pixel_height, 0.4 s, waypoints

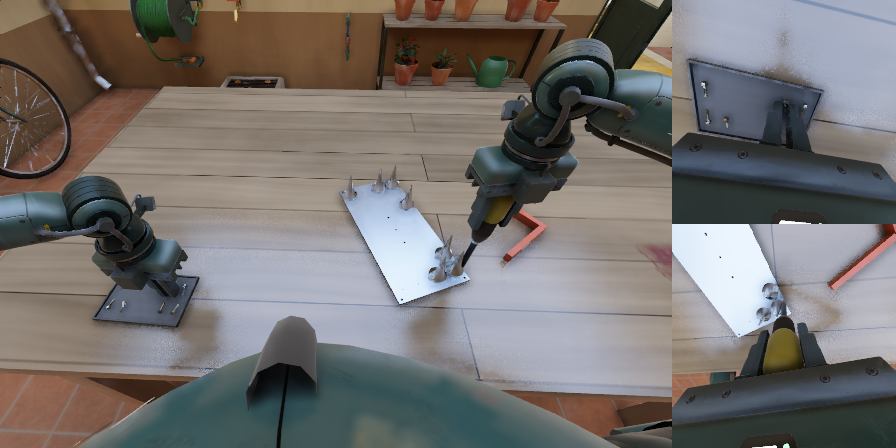R 235 333 305, 0 100 1, 99 0 13, 35. L -299 470 260, -1 100 0, 100 1 -8, 7. Base. Camera 485, 0 75 66, 100 0 0

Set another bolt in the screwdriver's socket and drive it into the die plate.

R487220147500500500466 L168289013500500500499 B500500500
